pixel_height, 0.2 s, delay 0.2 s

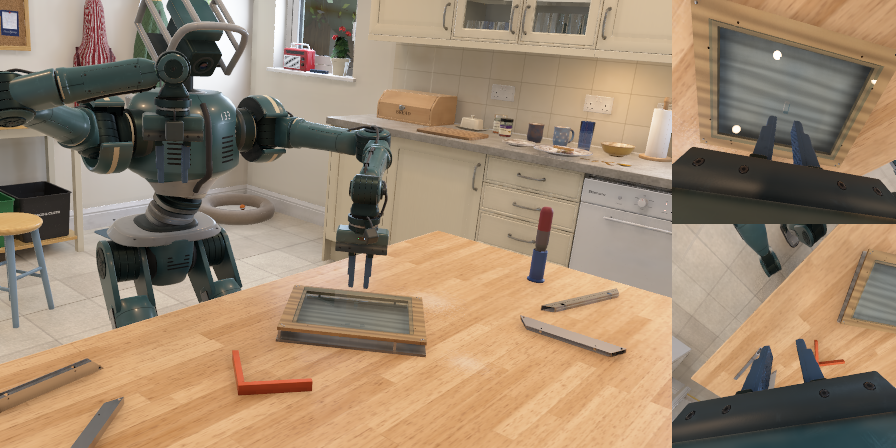R -301 287 1255, 0 100 0, 95 0 31, 34. L 87 515 1343, 0 100 0, -100 0 9, 22. Base. Camera 614, 2 28 96, 100 -7 0

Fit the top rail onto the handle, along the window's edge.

R148213264500529500501 L364269111500500500500
